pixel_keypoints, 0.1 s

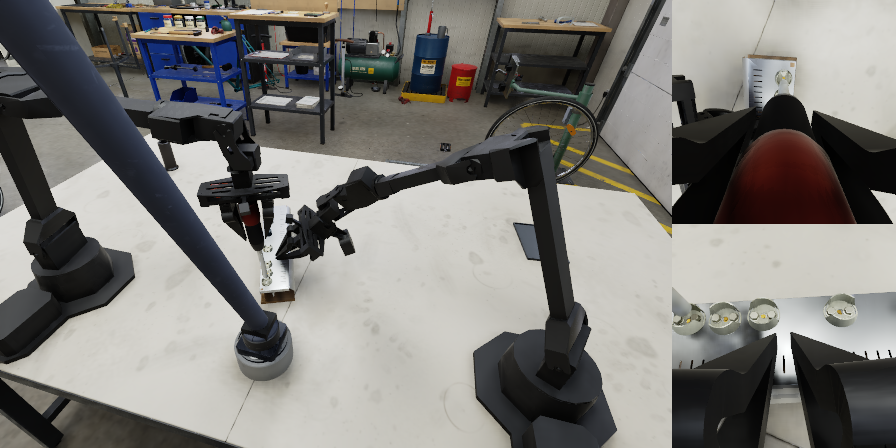R -123 70 765, -71 62 35, -13 -60 79, 8. L -151 15 636, 4 79 61, -99 11 -8, 35. Camera 571, 1 -80 -60

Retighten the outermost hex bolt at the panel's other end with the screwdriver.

R481496500445550503445540497 L405427502407513503430509501
